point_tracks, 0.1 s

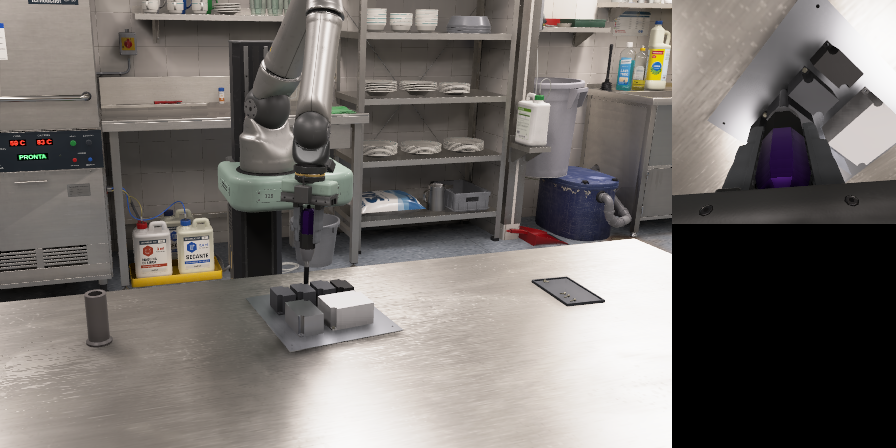R -60 26 1458, -5 98 20, 94 11 -33, 31. Base. Camera 595, 2 -96 -29
0: (308.8, 179.3, 1.434)
1: (295.7, 234.0, 1.466)
2: (317.7, 236.9, 1.450)
base: (0.000, 0.000, 0.000)

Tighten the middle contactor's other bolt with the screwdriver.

0: (308.8, 179.3, 1.434)
1: (302.3, 234.9, 1.461)
2: (311.0, 236.0, 1.455)
